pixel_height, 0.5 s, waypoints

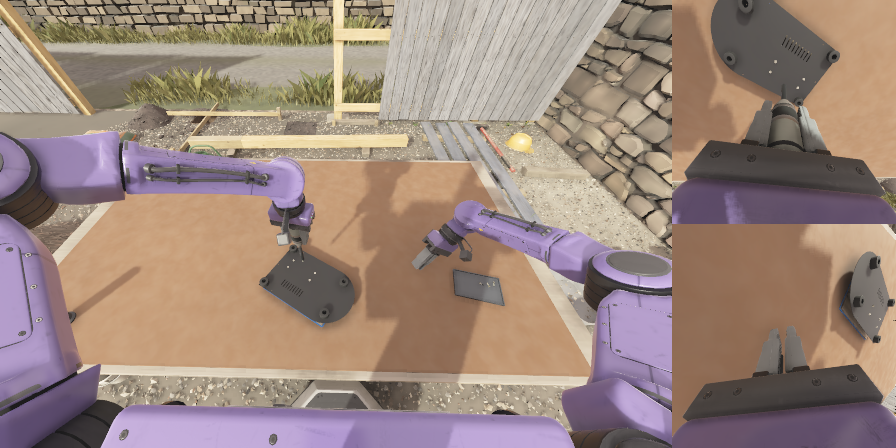R 269 658 376, -54 80 -28, -79 -59 -16, 10. L -103 492 363, -2 100 8, -98 -3 20, 34. Base. Camera 721, 0 77 64, 100 0 0

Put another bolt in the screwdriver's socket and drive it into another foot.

R450269056555403506501 L251247216491445497476 B500500500
